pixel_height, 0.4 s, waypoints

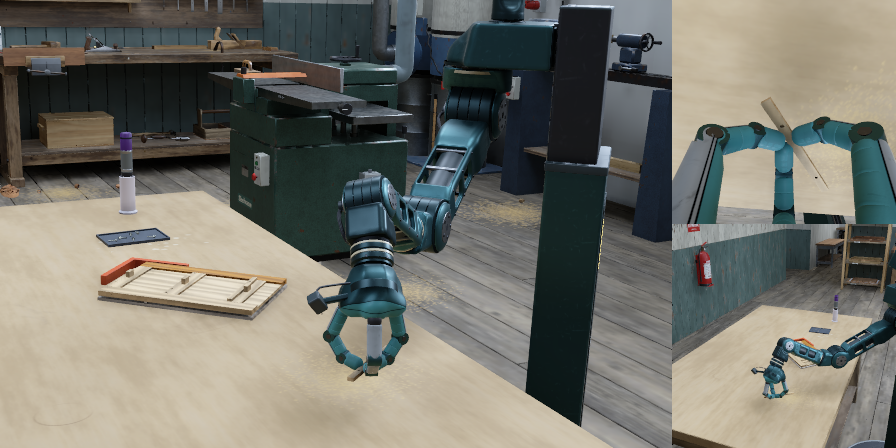R 61 526 1173, 0 100 0, -7 0 100, 6, tips 0 -8 136, 15 9 136, -8 4 136. Base. Camera 593, 1 26 97, 100 -3 0

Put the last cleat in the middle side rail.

R351367067501506501494t500503497i493496496m506496495 B503500460
